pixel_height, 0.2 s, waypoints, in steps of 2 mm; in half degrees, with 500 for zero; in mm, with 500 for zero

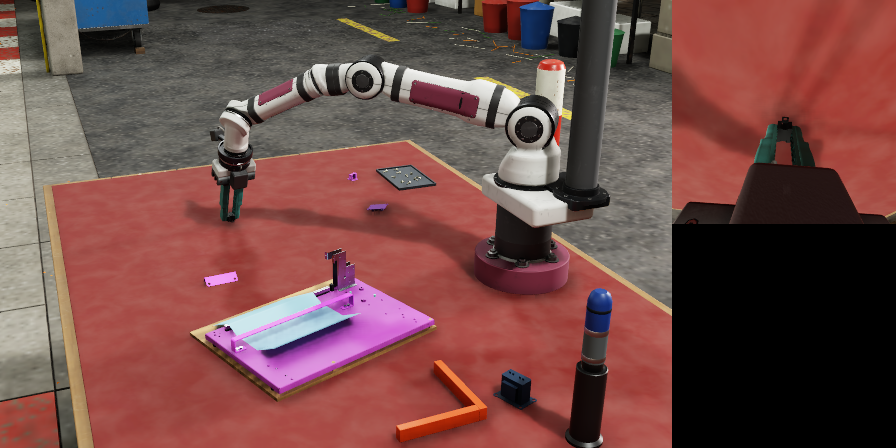R -236 671 1675, -16 94 30, -89 0 -46, 15. Camera 1456, -1 38 92, 100 2 0

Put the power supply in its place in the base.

R228210400500510500485
